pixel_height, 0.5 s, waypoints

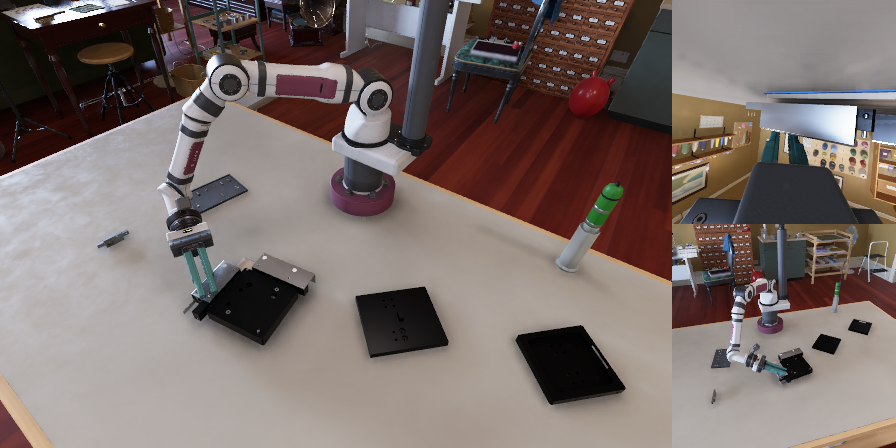R -240 598 452, 43 28 -85, 89 2 46, 11. Camera 652, 1 68 73, 100 -1 0

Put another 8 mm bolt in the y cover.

R203259074522495516507
